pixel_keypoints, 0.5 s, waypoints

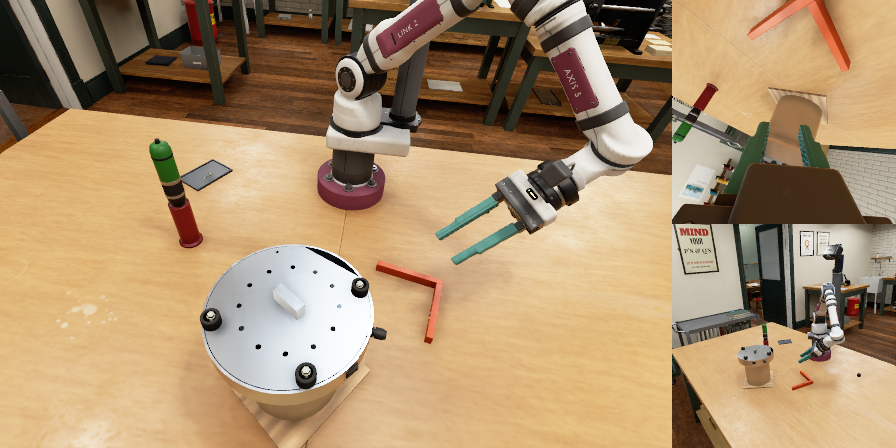R 177 33 530, -78 54 30, 40 81 -42, 33. Camera 552, 5 -72 -69

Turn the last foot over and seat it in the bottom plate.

R691423671631481704656510728
